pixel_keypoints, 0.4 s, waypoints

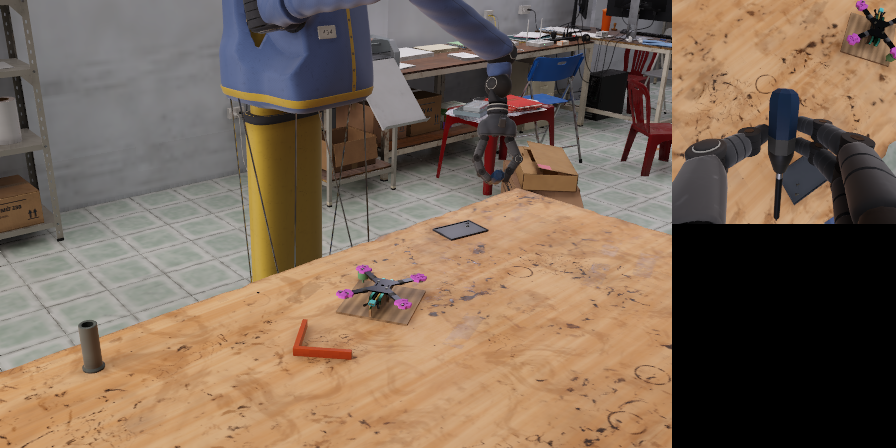R 461 -139 2101, -4 100 -5, -100 -4 8, 28, tips 0 -28 177, 15 22 178, -15 22 178. Base. Camera 893, 0 -93 -38

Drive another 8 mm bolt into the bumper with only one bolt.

R661359466653422468642418476t500524491i500480492m500482493 B500501500
